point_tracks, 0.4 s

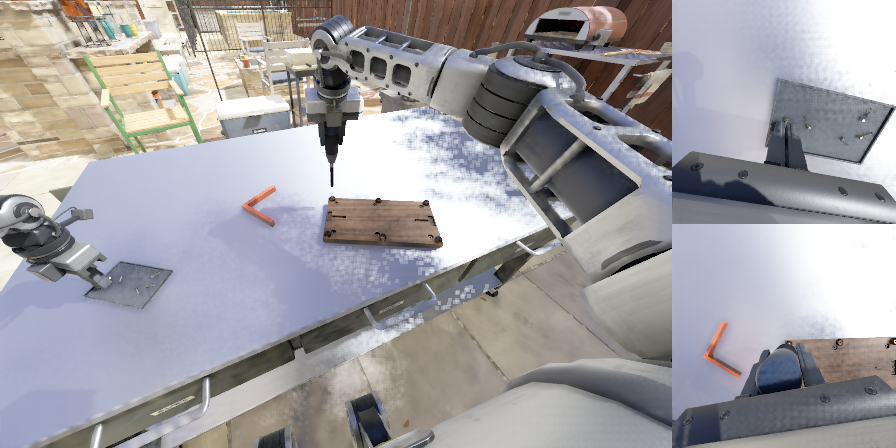R -12 -213 565, -4 43 90, 99 -8 8, 34. L -532 132 508, 0 71 71, 98 13 -13, 2. Base. Head -18 45. Camera 467, 0 -71 -71
0: (331.5, 93.0, 0.457)
1: (319.6, 139.1, 0.563)
2: (341.0, 138.0, 0.567)
10: (53.4, 247.9, 0.423)
11: (104.4, 282.0, 0.506)
12: (96.3, 280.4, 0.509)
base: (0.000, 0.000, 0.000)
head: (-0.306, 0.784)

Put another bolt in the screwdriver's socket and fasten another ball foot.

0: (331.5, 92.4, 0.456)
1: (321.6, 138.6, 0.562)
2: (339.1, 137.7, 0.565)
10: (50.9, 246.4, 0.418)
11: (103.3, 281.2, 0.502)
12: (94.2, 279.4, 0.505)
